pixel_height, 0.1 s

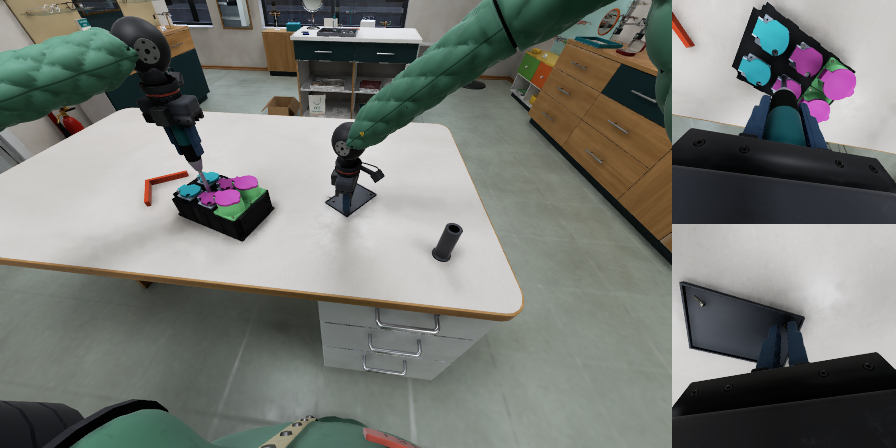R 35 500 567, 1 100 0, -24 0 -97, 11. L -358 308 554, 0 100 1, 99 0 -12, 36. Base. Camera 525, 0 72 70, 100 0 0

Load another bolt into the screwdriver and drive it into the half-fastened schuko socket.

R346204025 L190150213500500500494 B500500500
